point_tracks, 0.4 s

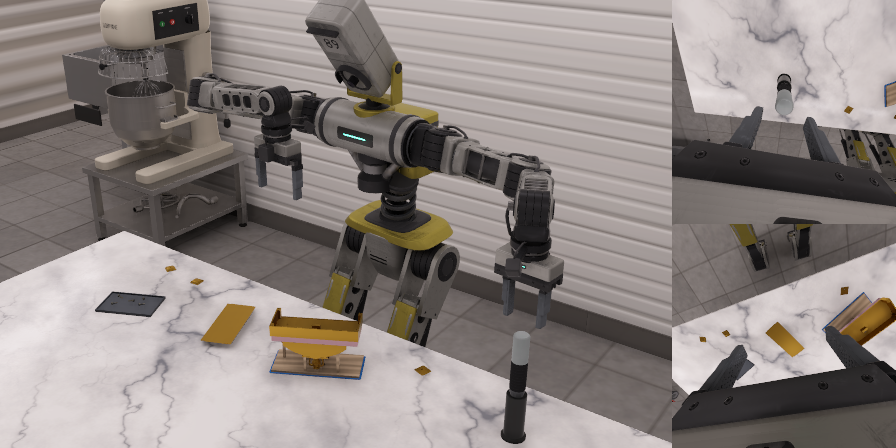R -132 -85 1927, 2 91 41, 72 27 -64, 110. L 339 162 1485, 2 91 41, -72 -27 64, 57. Base. Camera 1031, -2 -91 -41
0: (276.1, 137.8, 1.878)
1: (260.4, 180.1, 1.969)
2: (297.8, 193.7, 1.886)
10: (528.7, 253.4, 1.436)
11: (505.3, 306.0, 1.510)
12: (542.4, 320.8, 1.460)
base: (0.000, 0.000, 0.000)

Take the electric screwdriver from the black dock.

10: (527.3, 268.0, 1.447)
11: (504.1, 319.5, 1.521)
12: (540.9, 334.6, 1.471)
